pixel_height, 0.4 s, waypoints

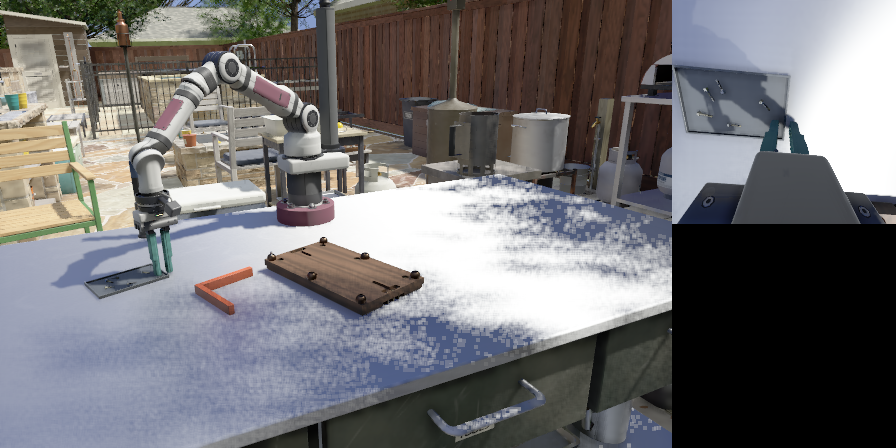R -395 428 1028, 0 100 0, 74 0 67, 15. Camera 444, -1 31 95, 100 3 0

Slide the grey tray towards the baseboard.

R162267017500501500485
